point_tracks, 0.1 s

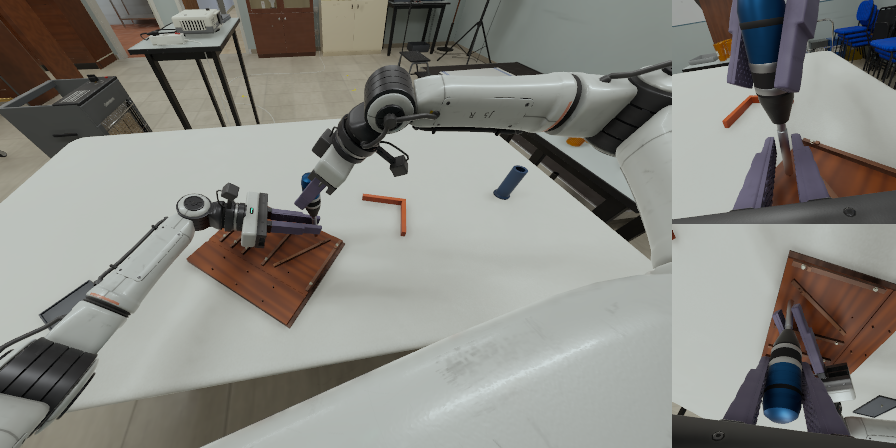R -64 -61 488, -51 37 78, -37 72 -59, 37. L -52 2 560, 93 10 37, 17 76 -63, 20. Base. Head -20 50. Camera 494, 0 -64 -77
0: (333.3, 162.9, 0.395)
1: (311.2, 186.7, 0.504)
2: (299.3, 203.7, 0.471)
10: (264.4, 218.6, 0.516)
11: (315.3, 230.0, 0.547)
12: (313.5, 217.6, 0.572)
base: (0.000, 0.000, 0.000)
head: (-0.348, 0.874)

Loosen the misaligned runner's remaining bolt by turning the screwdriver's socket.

0: (333.3, 162.4, 0.394)
1: (310.2, 187.9, 0.500)
2: (300.4, 201.9, 0.472)
10: (264.9, 214.0, 0.525)
11: (314.1, 230.2, 0.546)
12: (314.5, 217.7, 0.572)
